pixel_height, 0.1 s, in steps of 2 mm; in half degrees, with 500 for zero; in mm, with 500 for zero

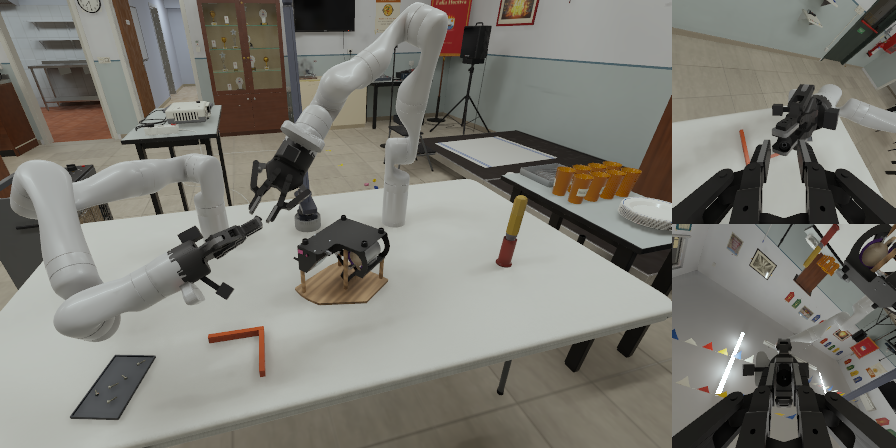R -175 335 586, 82 -29 49, -22 63 74, 16. L -147 305 620, -45 62 -65, -87 -48 14, 30. Camera 1410, -1 49 87, 100 1 0

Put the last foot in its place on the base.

R248228538500500500484 L263208551500501500500
